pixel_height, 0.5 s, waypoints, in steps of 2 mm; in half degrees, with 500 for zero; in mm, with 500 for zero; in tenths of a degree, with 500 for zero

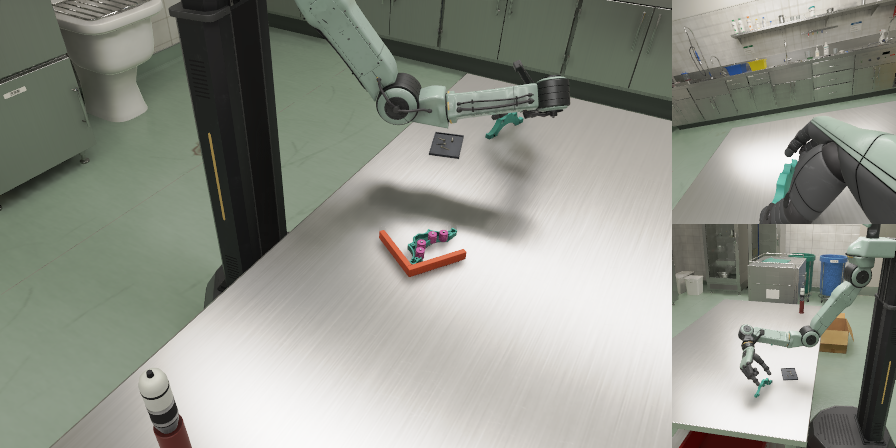R 458 714 1375, -45 70 56, 78 -1 63, 56, tips 20 5 149, 19 107 150, 8 53 90, -13 48 80. Base. Camera 1542, -1 63 78, 100 1 0

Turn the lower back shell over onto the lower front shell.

R508114404500500500501t500500500i500500500m500500500r500500500 B500500500
